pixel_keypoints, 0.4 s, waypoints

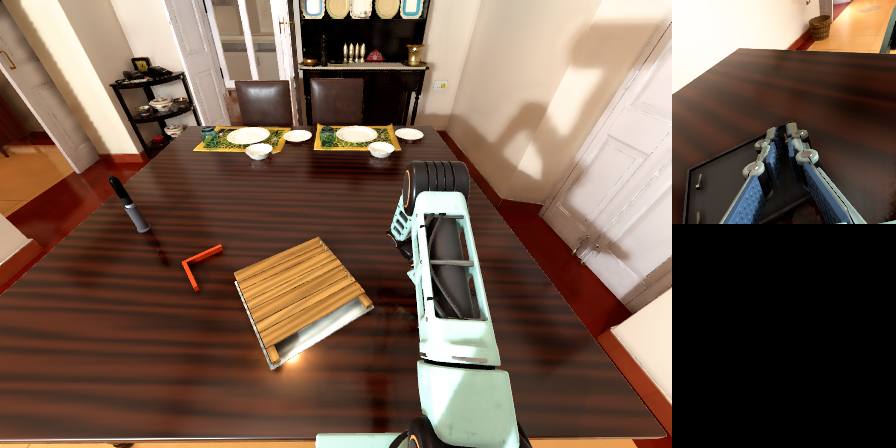R 349 257 721, 56 81 -18, -76 42 -49, 10. Base. Camera 690, 0 -76 -66

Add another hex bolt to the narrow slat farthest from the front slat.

R598583501627635498623641505 B500500500
